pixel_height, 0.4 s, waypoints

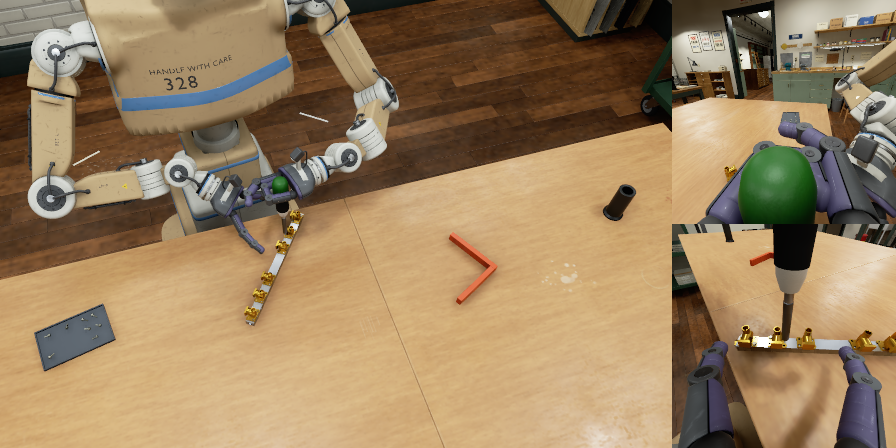R -143 1081 785, 84 47 -27, -31 0 -95, 126, tips 0 -75 146, 0 74 146. L -173 937 731, -83 1 -55, -55 -1 83, 0, tips 0 2 140, 0 19 70. Base. Camera 1131, 1 81 59, 100 -1 0

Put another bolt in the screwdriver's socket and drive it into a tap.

R270222051t500500500i500500500 L248204190499501499500t500494498i499470450 B500499500
